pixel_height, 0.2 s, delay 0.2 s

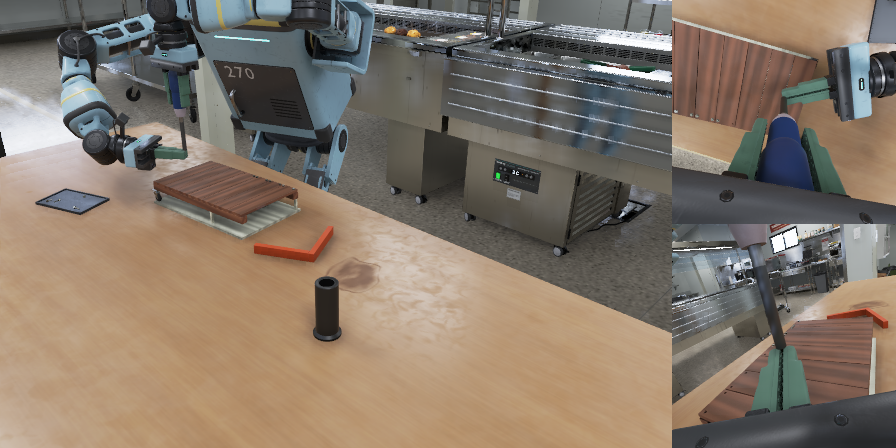R -375 501 1400, 98 2 -18, -18 0 -98, 2. L -365 368 1397, 0 100 0, -80 0 61, 34. Base. Camera 619, 0 44 90, 100 0 0

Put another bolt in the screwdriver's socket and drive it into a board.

R180153118500500500510 L178098252500500500486 B500500500
